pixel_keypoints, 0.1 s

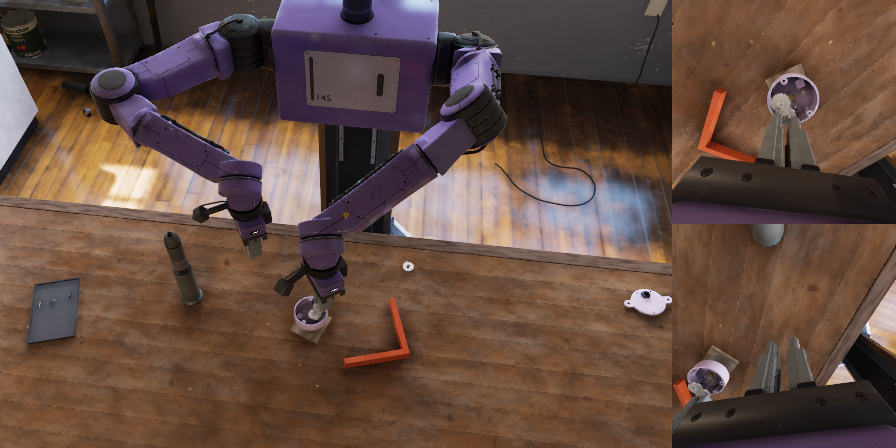R -174 49 1308, 1 62 78, -38 -72 58, 15. L -25 154 1249, 0 62 78, -45 -70 56, 10. Base. Camera 1923, 0 -62 -79

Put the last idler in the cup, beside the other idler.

R410479500419542500414524500 L485563502484607501489621503 B500500500
